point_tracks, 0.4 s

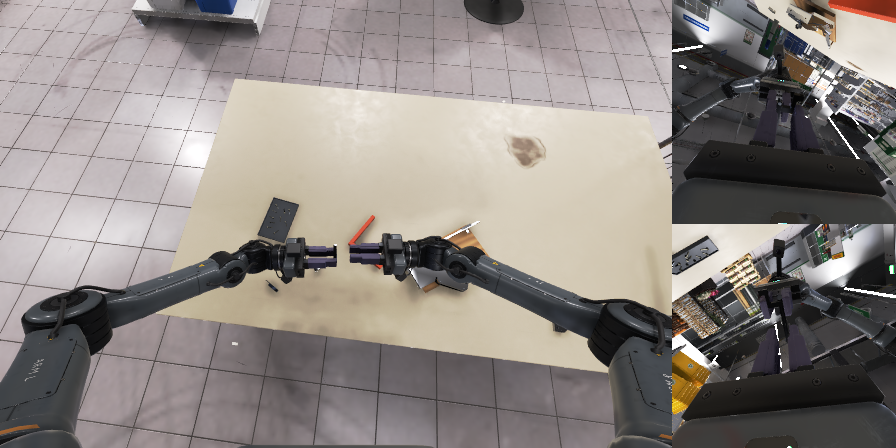R 47 76 706, -100 -1 0, 0 79 -61, 17. L -10 88 733, 100 -1 -1, 0 -79 62, 22. Base. Head 0 69. Camera 893, 0 -36 -93
0: (400.5, 253.0, 0.706)
1: (353.1, 246.6, 0.717)
2: (353.6, 259.0, 0.695)
10: (285.8, 256.4, 0.734)
11: (331.3, 249.4, 0.745)
12: (331.2, 263.2, 0.720)
base: (0.000, 0.000, 0.000)
head: (0.001, 1.201)

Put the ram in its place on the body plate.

0: (389.6, 253.5, 0.706)
1: (342.3, 247.7, 0.715)
2: (342.5, 258.7, 0.694)
10: (286.0, 256.4, 0.734)
11: (331.4, 250.0, 0.744)
12: (331.3, 262.6, 0.721)
head: (0.002, 1.201)
